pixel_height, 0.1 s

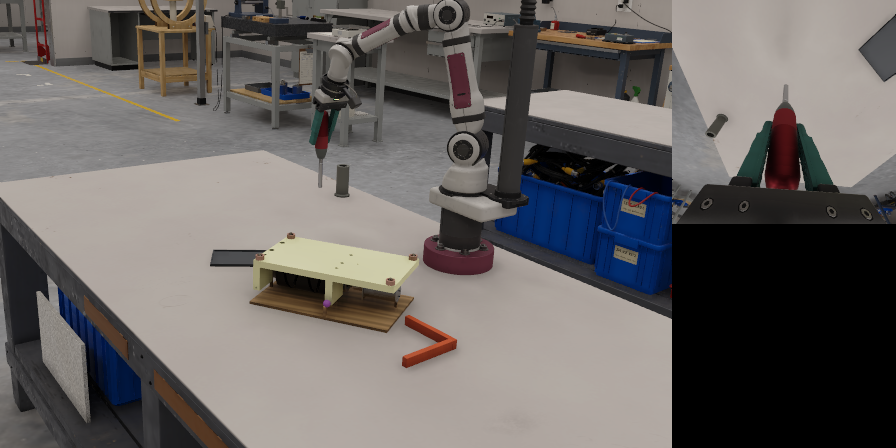R -25 448 2000, -21 94 28, -80 0 -60, 33. Camera 699, 1 32 95, 100 -4 0

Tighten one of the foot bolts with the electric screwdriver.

R315142253499490500467
